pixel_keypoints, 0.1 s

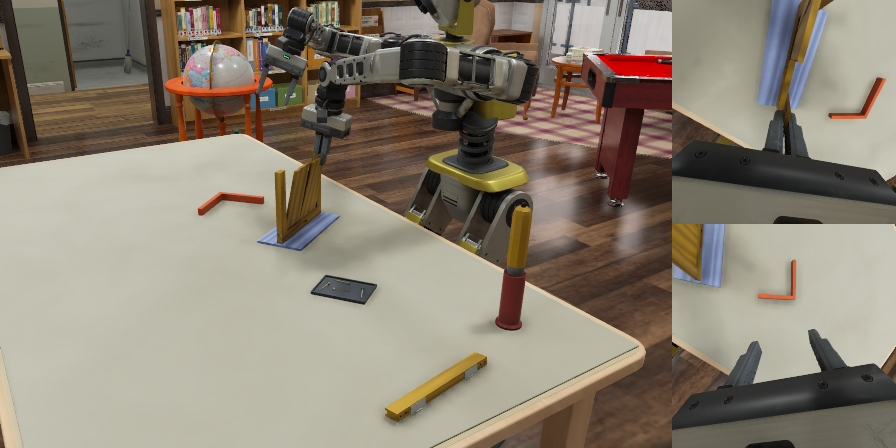R -171 -349 1698, -37 92 15, -93 -35 -11, 66. L -39 -158 1520, -17 88 45, -90 -32 28, 5. Base. Camera 613, 0 -92 -39

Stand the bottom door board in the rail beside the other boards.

R452244500 L489331502478400501486404502 B500500500
